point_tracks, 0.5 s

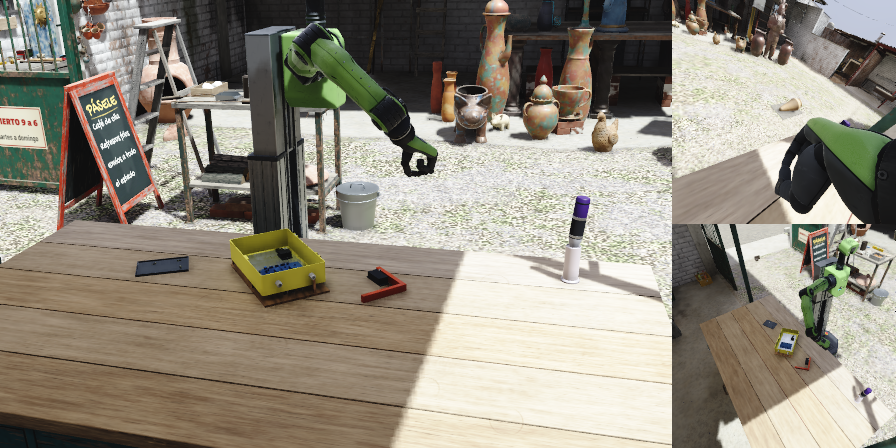R 215 -121 1815, -2 87 49, 94 -16 31, 0, tips 18 41 106, 19 54 107, 7 45 66, -10 42 58. Base. Camera 1590, -3 -93 -37
0: (420.3, 134.7, 1.756)
1: (413.1, 177.7, 1.812)
2: (420.0, 176.6, 1.818)
3: (0.018, 0.041, 0.106)
4: (0.019, 0.054, 0.107)
5: (0.007, 0.045, 0.066)
6: (-0.010, 0.042, 0.058)
base: (0.000, 0.000, 0.000)

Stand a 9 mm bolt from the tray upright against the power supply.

0: (407.9, 141.9, 1.726)
1: (401.3, 184.6, 1.786)
2: (408.5, 183.6, 1.791)
3: (0.019, 0.043, 0.104)
4: (0.019, 0.051, 0.106)
5: (0.007, 0.045, 0.065)
base: (0.000, 0.000, 0.029)
